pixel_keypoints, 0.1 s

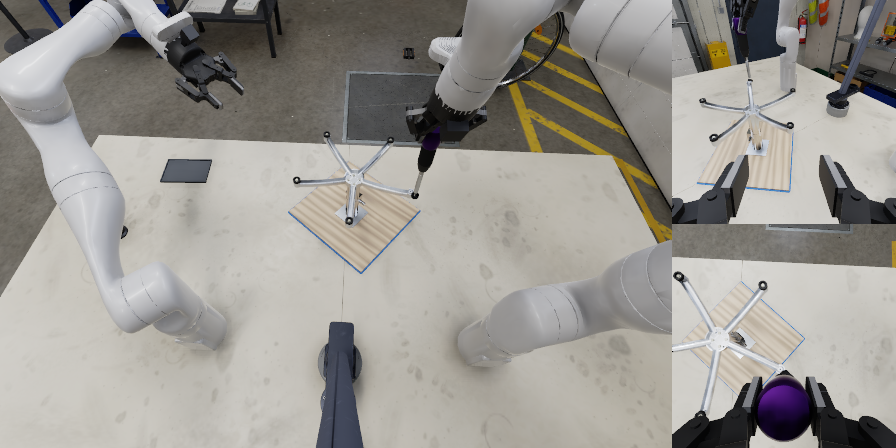R 184 -171 594, 1 17 99, 100 0 -2, 36. L -251 -298 721, 73 68 3, -61 68 -40, 58. Camera 1570, 0 -51 -86

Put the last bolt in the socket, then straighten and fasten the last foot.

R616308504581362503606362504
